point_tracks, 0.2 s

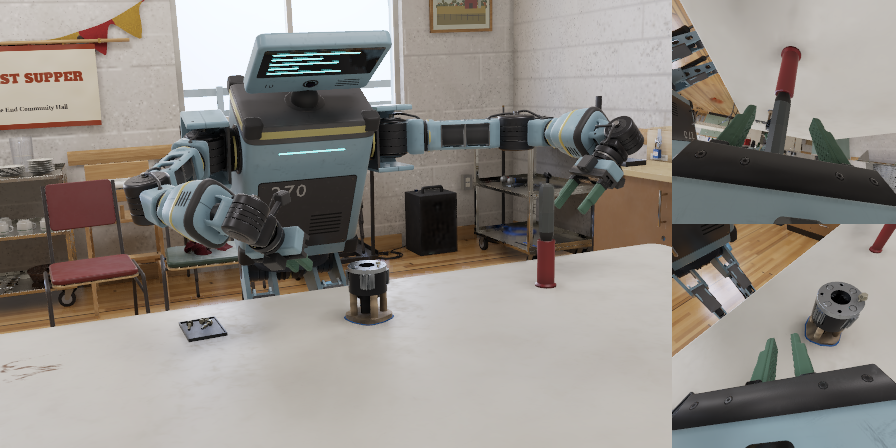R -71 83 1424, 44 44 78, 89 -11 -43, 20. L 541 -44 1621, -62 77 -10, 36 17 -92, 75. Base. Camera 1247, -5 -98 -20
0: (269.7, 238.7, 1.330)
1: (291.2, 264.8, 1.433)
2: (308.7, 263.1, 1.416)
10: (601.0, 163.9, 1.634)
11: (584.5, 207.0, 1.578)
12: (557.0, 201.1, 1.665)
base: (0.000, 0.000, 0.000)

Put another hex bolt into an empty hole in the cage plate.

0: (256.0, 235.4, 1.338)
1: (272.7, 268.9, 1.435)
2: (292.1, 266.2, 1.421)
10: (600.9, 163.7, 1.634)
11: (584.5, 206.8, 1.577)
12: (556.9, 200.9, 1.665)
